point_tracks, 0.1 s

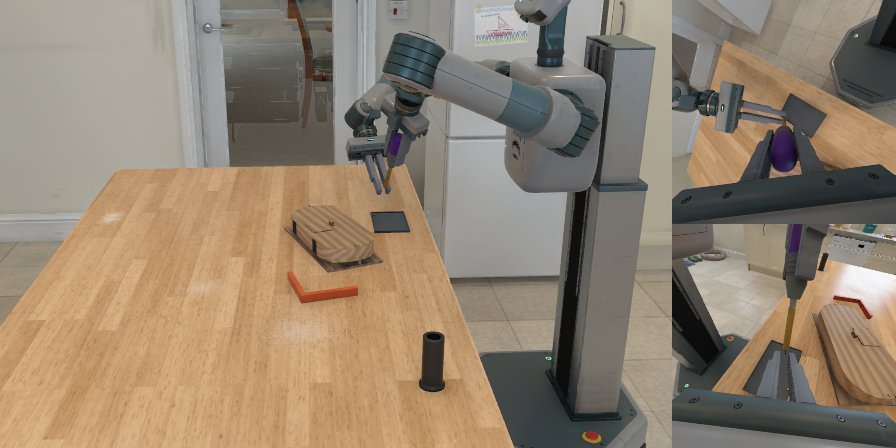R 130 -97 2207, 24 85 -48, -96 12 -27, 14. L 152 -179 2096, -13 64 76, 60 66 -45, 34. Base. Camera 1562, -1 -93 -36
0: (370.8, 152.8, 2.264)
1: (387.8, 187.1, 2.211)
2: (376.2, 188.4, 2.202)
10: (402.2, 121.0, 2.005)
11: (399.7, 161.3, 2.084)
12: (386.5, 148.3, 2.108)
base: (0.000, 0.000, 0.000)

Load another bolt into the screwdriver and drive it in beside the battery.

0: (370.2, 151.2, 2.267)
1: (389.6, 185.6, 2.217)
2: (372.3, 187.1, 2.203)
10: (400.3, 115.3, 1.987)
11: (397.0, 155.5, 2.066)
12: (385.7, 145.4, 2.086)
